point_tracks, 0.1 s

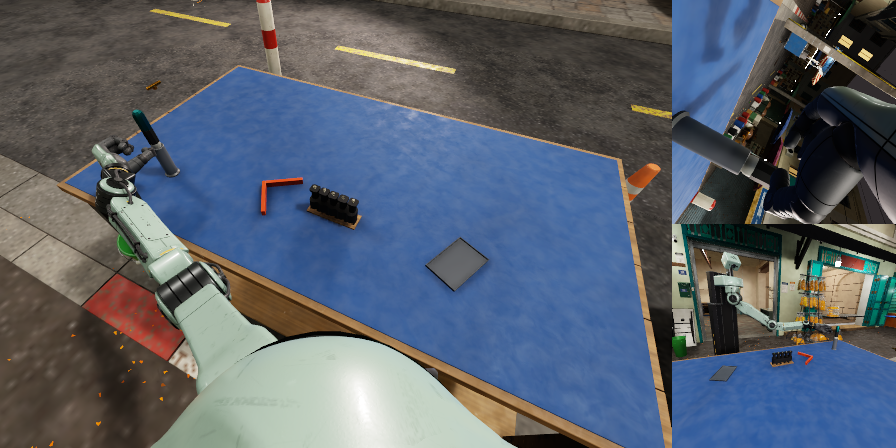R -573 -225 841, 20 -68 70, -98 -16 12, 17, tips 22 31 130, 23 82 132, 7 52 90, -13 49 80. Base. Camera 681, 0 -61 -79
0: (107.9, 168.5, 0.757)
1: (144.6, 146.7, 0.838)
2: (133.1, 145.0, 0.843)
3: (0.022, 0.031, 0.130)
4: (0.023, 0.082, 0.132)
5: (0.007, 0.052, 0.090)
6: (-0.013, 0.049, 0.080)
base: (0.000, 0.000, 0.000)

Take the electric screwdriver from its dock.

0: (108.0, 168.6, 0.757)
1: (152.0, 147.9, 0.836)
2: (126.0, 144.1, 0.846)
3: (0.023, 0.002, 0.149)
4: (0.024, 0.116, 0.150)
5: (0.005, 0.088, 0.140)
6: (-0.015, 0.069, 0.127)
